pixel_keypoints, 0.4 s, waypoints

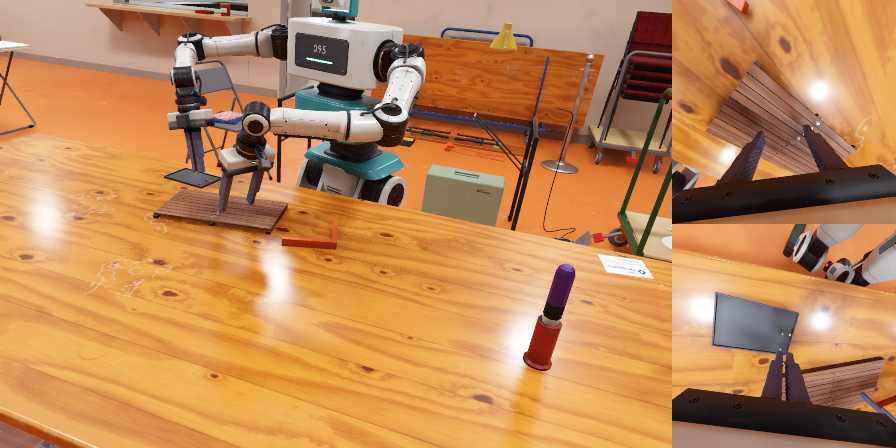R -407 -164 1439, 10 97 23, 93 0 -38, 6. L -255 -57 1254, -31 69 66, -76 24 -60, 71. Base. Camera 570, 7 -89 -44

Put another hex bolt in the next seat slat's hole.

R357360494365421483368420481 L409413500 B500500500
